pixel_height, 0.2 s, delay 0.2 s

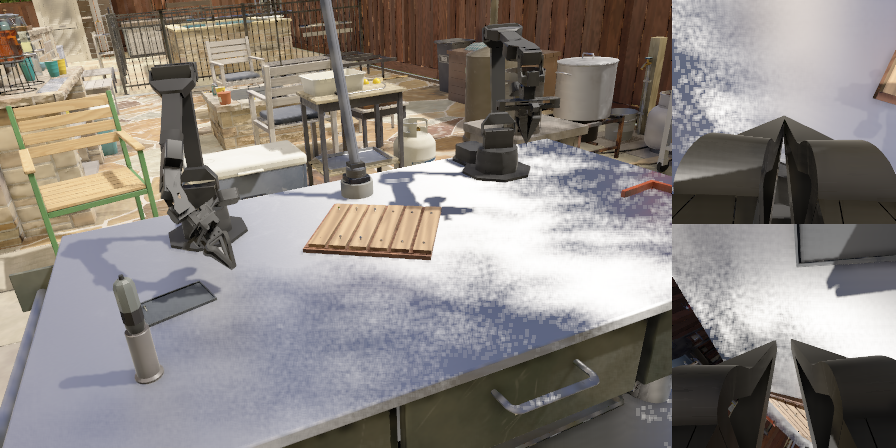R -264 511 967, 58 76 -30, -41 59 70, 13. L 468 386 1309, -1 100 -9, -100 0 6, 0. Camera 574, -3 41 91, 100 8 0

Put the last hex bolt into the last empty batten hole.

R196271059523553489500 L525138188
